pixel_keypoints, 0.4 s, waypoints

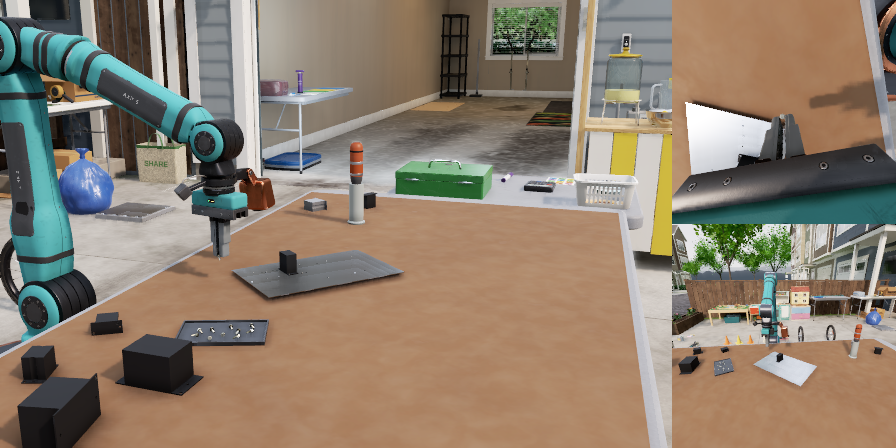R -235 53 1459, 0 97 23, -84 -12 52, 6. Camera 475, 0 -97 -25

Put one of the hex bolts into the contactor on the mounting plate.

R400445534405531526395531519
